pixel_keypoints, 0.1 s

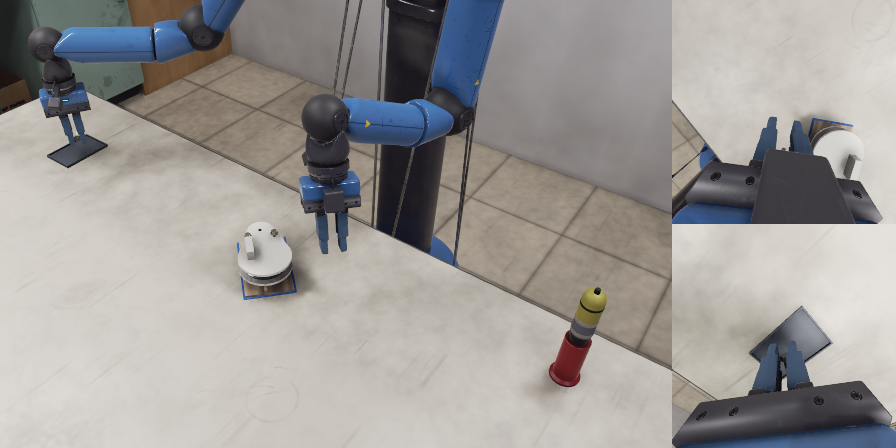R -601 -201 1431, 0 77 63, -92 25 -30, 13. L -5 34 1069, 5 90 43, -98 13 -15, 22. Base. Camera 818, 0 -76 -65

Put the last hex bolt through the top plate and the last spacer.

R234291483254364477244367479 L492431500484530500508525500 B500500500
